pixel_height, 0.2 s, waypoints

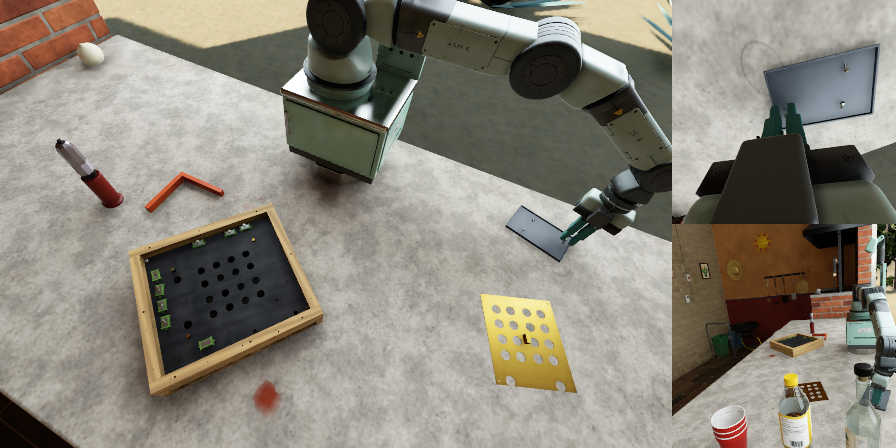R 624 612 383, -12 99 -12, -70 0 71, 11. Camera 644, 5 84 54, 100 -6 0

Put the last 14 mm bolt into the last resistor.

R568237026501501500500
